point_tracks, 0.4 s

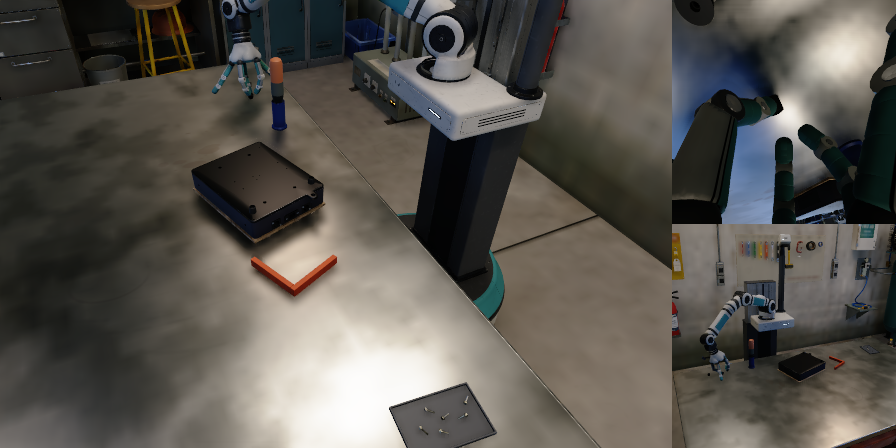R -281 -443 1639, 12 93 35, 37 29 -88, 30, tips 0 -25 148, 112 -36 130, 13 18 146, -13 18 147, -112 -36 130. Base. Camera 773, 2 -76 -65
0: (243.1, 51.1, 1.596)
1: (248.3, 88.8, 1.661)
2: (251.6, 89.5, 1.616)
3: (0.000, -0.025, 0.148)
4: (0.112, -0.036, 0.130)
5: (0.013, 0.018, 0.146)
6: (-0.013, 0.018, 0.147)
7: (-0.112, -0.036, 0.130)
base: (0.000, 0.000, 0.000)

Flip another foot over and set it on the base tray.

0: (242.3, 50.9, 1.603)
1: (247.5, 88.5, 1.668)
2: (250.8, 89.2, 1.623)
3: (0.000, -0.024, 0.148)
4: (0.114, -0.037, 0.128)
5: (0.012, 0.017, 0.146)
6: (-0.013, 0.017, 0.147)
7: (-0.114, -0.037, 0.128)
